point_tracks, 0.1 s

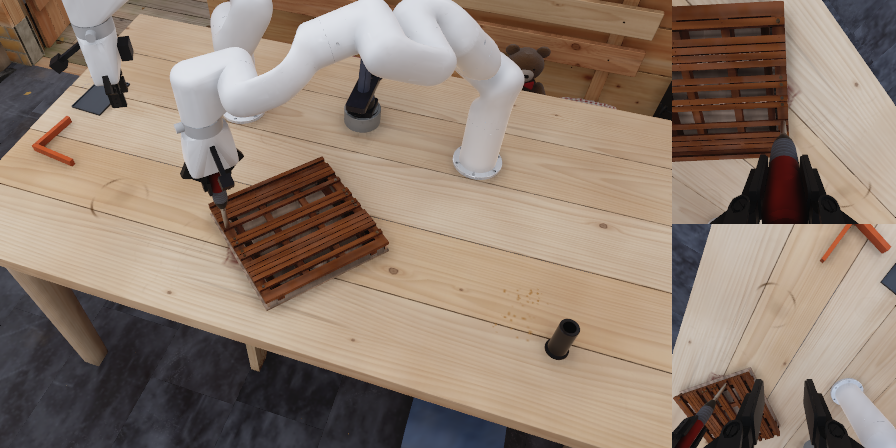R -466 -284 1279, 1 62 78, -17 -77 61, 40. L -250 -90 1253, 1 63 77, -89 36 -29, 32. Camera 1122, -1 -62 -78
0: (98.8, 41.4, 1.185)
1: (115.8, 98.7, 1.261)
2: (117.2, 80.8, 1.298)
10: (205.1, 136.9, 1.160)
11: (203.5, 183.9, 1.245)
12: (226.8, 175.5, 1.260)

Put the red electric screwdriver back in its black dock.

10: (205.4, 135.9, 1.158)
11: (210.6, 180.6, 1.248)
12: (219.5, 177.2, 1.254)
